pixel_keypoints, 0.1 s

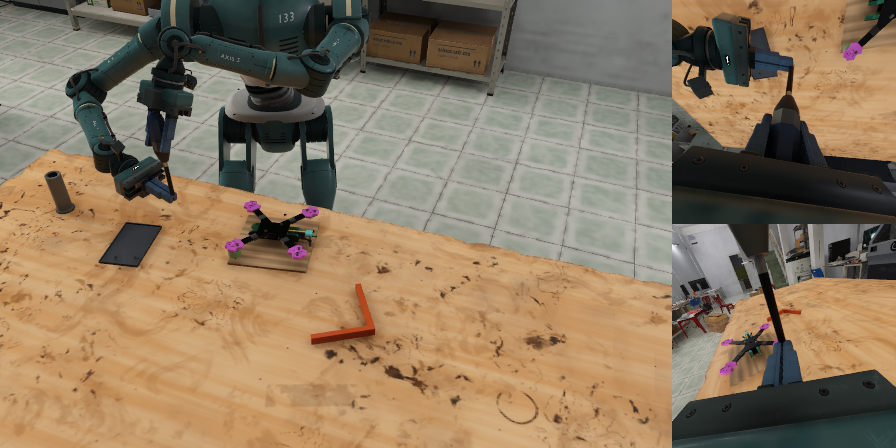R -380 -63 1280, 82 46 -33, -56 53 -64, 2. L -374 -169 1177, -25 93 28, 83 35 -42, 34. Base. Camera 905, 0 -77 -63

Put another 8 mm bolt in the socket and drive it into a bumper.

R298423500337455498332460502 L332293500325381506319376493 B500500500
